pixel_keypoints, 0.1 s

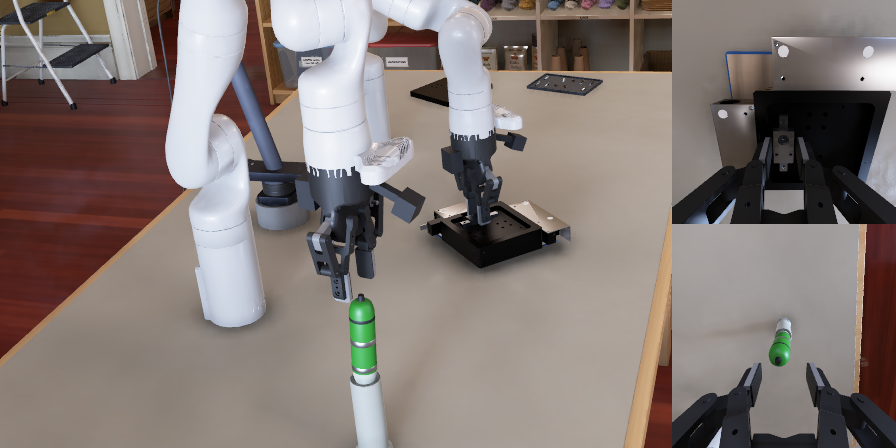R 20 56 1206, 11 89 44, -50 44 -75, 50. L 243 -29 1771, 13 89 44, 40 36 -84, 28. Camera 851, -12 -89 -44

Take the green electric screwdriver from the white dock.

L635375500648479498632464501
